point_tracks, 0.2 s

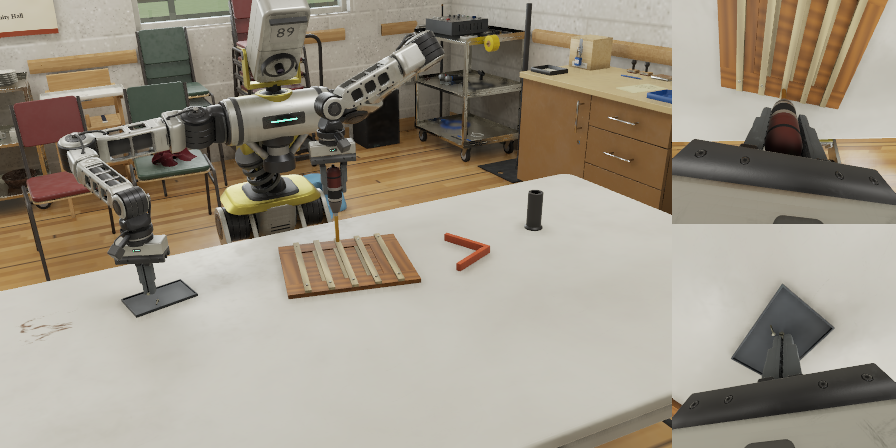R -423 145 1486, 8 91 40, -100 5 8, 2. L -4 -91 1654, 6 92 39, -99 11 -10, 36. Base. Camera 734, -5 -92 -39
0: (138.0, 239.2, 1.438)
1: (153.2, 286.7, 1.486)
2: (143.9, 287.1, 1.487)
10: (330.7, 141.1, 1.607)
11: (322.5, 188.2, 1.651)
12: (344.5, 186.0, 1.657)
base: (0.000, 0.000, 0.000)

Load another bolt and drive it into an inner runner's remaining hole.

0: (153.4, 232.5, 1.442)
1: (172.5, 277.9, 1.495)
2: (163.7, 280.0, 1.493)
10: (331.0, 142.3, 1.609)
11: (329.8, 188.7, 1.654)
12: (337.6, 187.9, 1.657)
